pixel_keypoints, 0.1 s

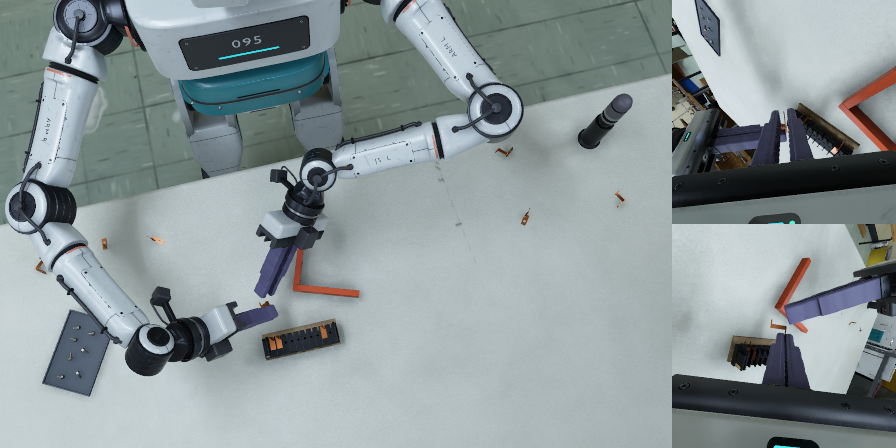R -124 164 1178, 61 -11 78, 66 -48 -58, 1. L -130 119 1193, -39 82 42, 61 -11 79, 12. Base. Camera 1278, 1 -28 -96

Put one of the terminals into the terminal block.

R383655500429634499434629501 L453517501435593500424598500 B500500500
